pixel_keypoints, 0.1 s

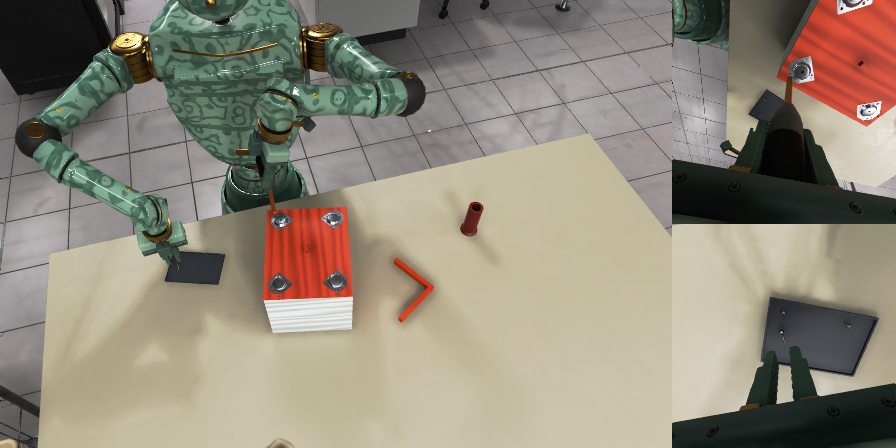R -436 91 1362, 1 57 82, 94 -28 18, 15. L -162 -109 1145, -26 63 73, 32 77 -55, 36. Base. Camera 1219, -2 -58 -82

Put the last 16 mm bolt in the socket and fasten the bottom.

R325514504332553503345549503 L437365499430437502426415497 B500500500
